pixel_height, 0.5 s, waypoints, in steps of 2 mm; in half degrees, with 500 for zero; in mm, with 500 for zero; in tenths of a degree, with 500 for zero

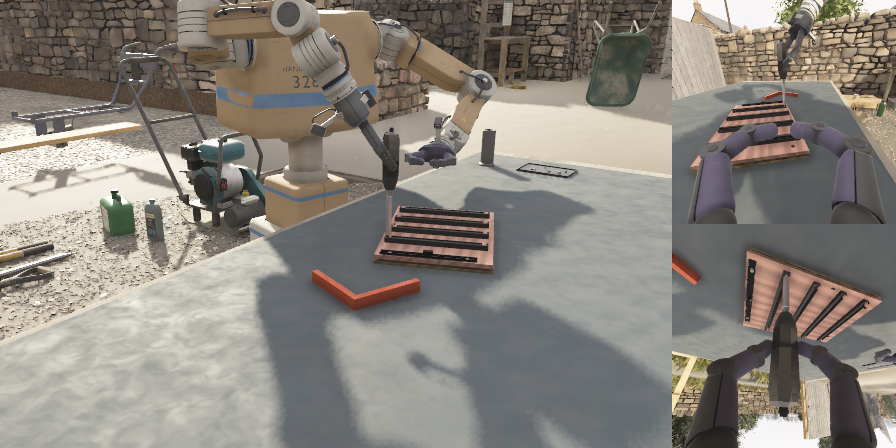R 98 258 1109, 56 83 3, -4 0 100, 22, tips 0 -19 146, 0 20 145. L 208 328 1380, -38 0 -93, -93 0 38, 12, tips 0 15 130, 0 -14 131. Base. Camera 1196, 0 33 95, 100 0 0

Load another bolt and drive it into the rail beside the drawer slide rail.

R389159470500500500485t500532482i500454471 L425162435500499501501t500500500i500500500 B500499500
